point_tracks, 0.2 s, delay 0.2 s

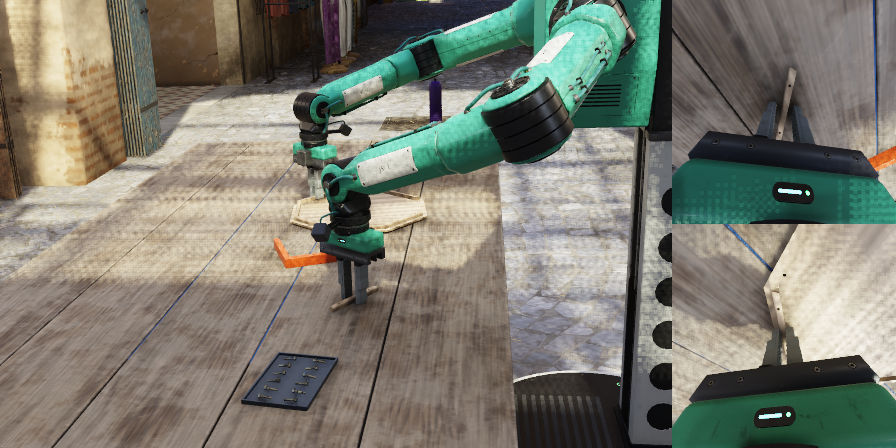R -47 -75 2061, 4 95 30, 69 19 -70, 8. L 31 123 1482, 5 95 31, -73 -18 66, 24. Base. Camera 589, -5 -95 -31
0: (313.3, 143.7, 2.025)
1: (312.1, 191.1, 2.071)
2: (319.7, 193.0, 2.052)
10: (350.0, 228.4, 1.445)
11: (343.8, 290.4, 1.497)
12: (362.3, 296.3, 1.468)
base: (0.000, 0.000, 0.000)

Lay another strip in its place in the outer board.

0: (312.9, 145.7, 2.026)
1: (313.1, 193.2, 2.070)
2: (318.6, 194.6, 2.056)
10: (349.8, 228.4, 1.445)
11: (348.5, 291.9, 1.489)
12: (357.2, 294.7, 1.476)
